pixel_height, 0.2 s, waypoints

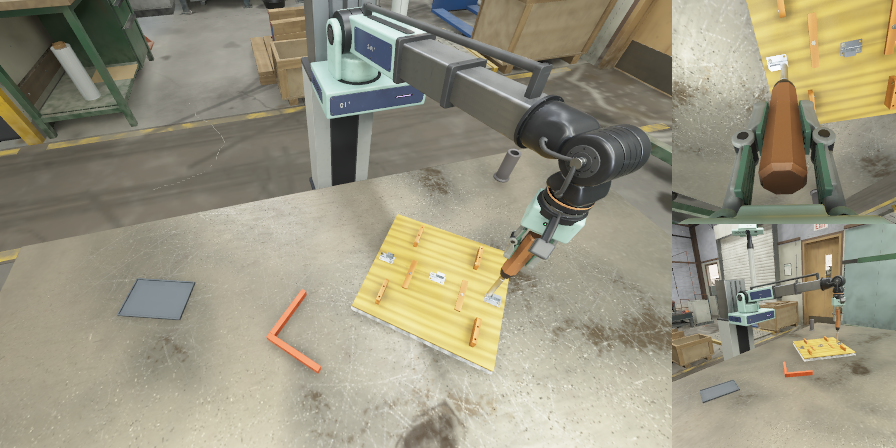R 346 480 318, 0 100 -1, -81 1 58, 27. Base. Camera 670, -1 77 64, 100 1 0

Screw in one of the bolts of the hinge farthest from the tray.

R519254186500500500482
